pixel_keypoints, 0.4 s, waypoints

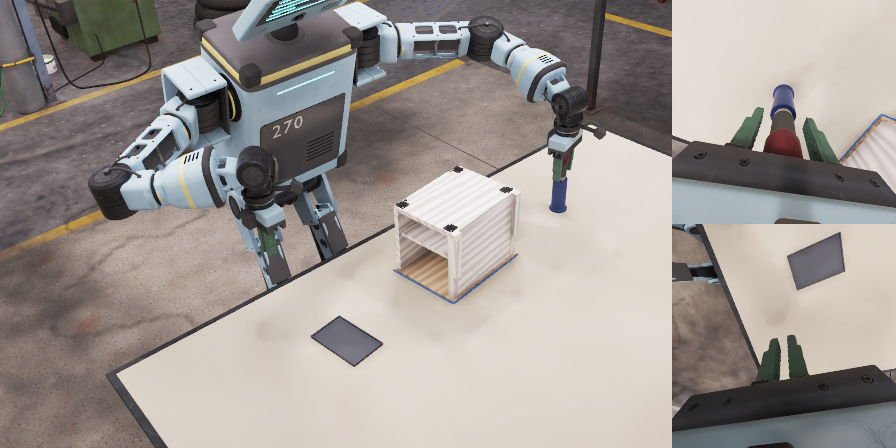R -149 53 1714, 10 81 57, 59 42 -69, 12. L 615 -144 2105, 8 81 59, -62 50 -60, 56. Base. Camera 1272, -10 -81 -57

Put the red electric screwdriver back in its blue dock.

R424467500 L728353495717421495730402495 B500500500
